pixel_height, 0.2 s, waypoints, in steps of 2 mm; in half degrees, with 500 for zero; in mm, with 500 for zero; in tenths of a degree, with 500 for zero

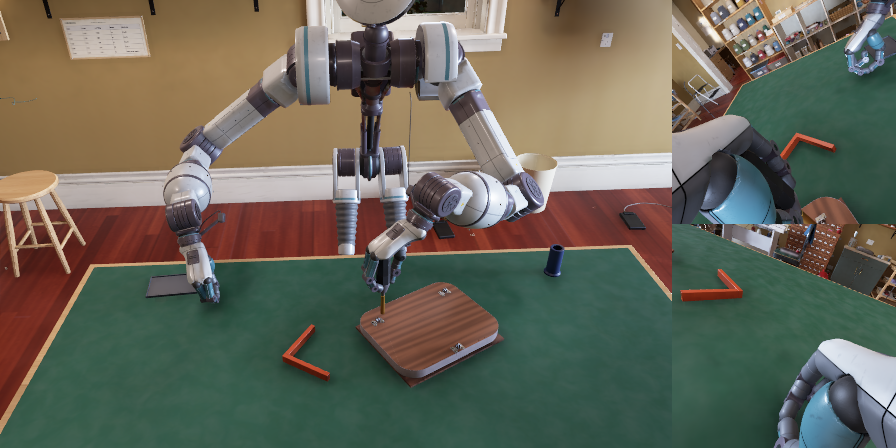R -369 1025 1244, 23 97 5, 7 3 -100, 0, tips 24 50 133, 28 65 135, 9 55 83. L 97 858 1096, -3 100 0, 88 3 47, 22, tips 25 -38 153, 34 -81 154, 9 -81 154. Base. Camera 1795, -1 53 85, 100 3 0

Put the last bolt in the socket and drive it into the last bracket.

R215296386500500500500t500503498i501497499m500500499 L384279469500500500485t500474491i498514496m500511496 B500500500
